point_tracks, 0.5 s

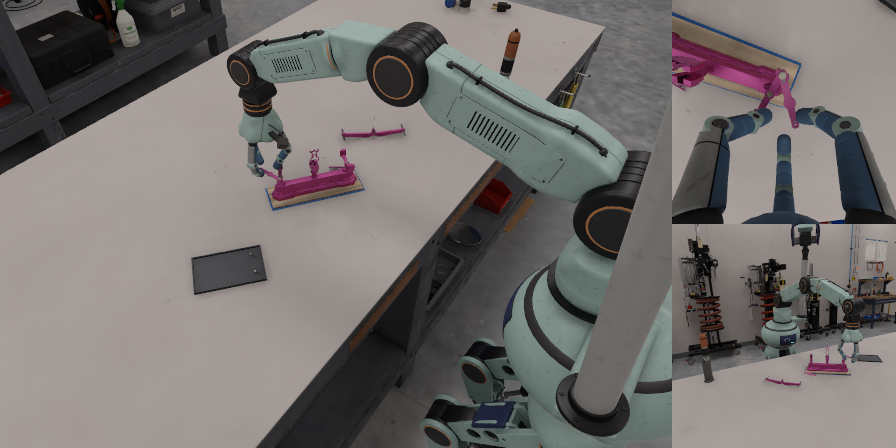R -162 -136 1163, 0 69 72, -99 9 -9, 32, tips 0 -24 147, 21 12 146, -20 12 146. Base. Camera 836, -1 -69 -73
0: (258.8, 120.2, 1.076)
1: (275.8, 162.9, 1.165)
2: (253.3, 164.8, 1.160)
3: (0.000, -0.024, 0.147)
4: (0.021, 0.012, 0.146)
5: (-0.020, 0.012, 0.146)
base: (0.000, 0.000, 0.000)

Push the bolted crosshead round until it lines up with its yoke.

0: (259.2, 120.0, 1.076)
1: (275.4, 162.7, 1.165)
2: (254.5, 164.4, 1.161)
4: (0.016, 0.008, 0.145)
5: (-0.021, 0.012, 0.146)
